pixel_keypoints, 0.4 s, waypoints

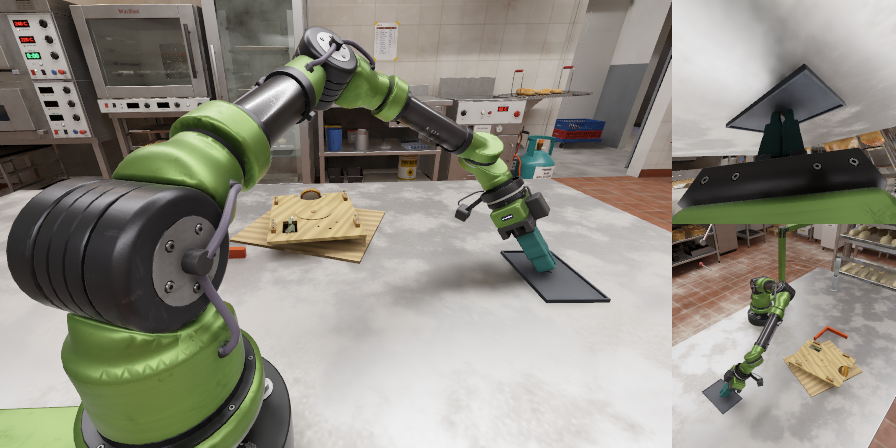R 359 65 538, 51 86 1, 59 -35 73, 6. Camera 314, -1 -90 -43

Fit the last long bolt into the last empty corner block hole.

R663422490693516513694508506
